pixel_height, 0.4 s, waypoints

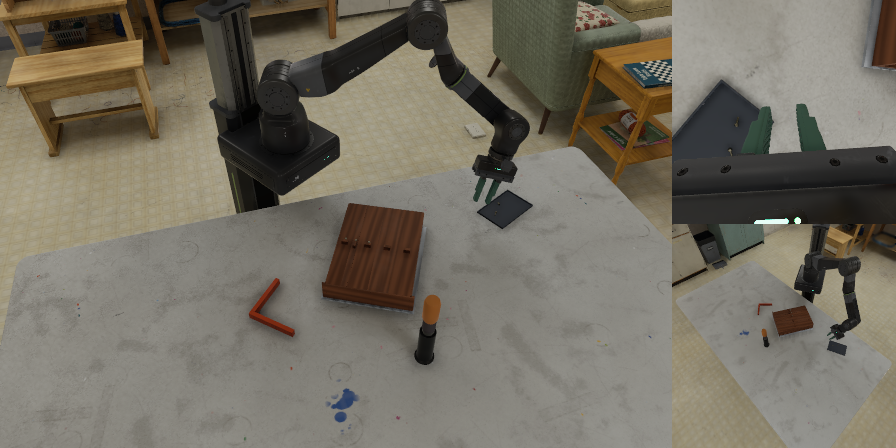R 392 1089 1166, -26 93 -25, -97 -25 6, 26. Base. Camera 1172, -2 71 70, 100 3 0

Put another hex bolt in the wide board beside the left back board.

R497200051513538469500 B500500500
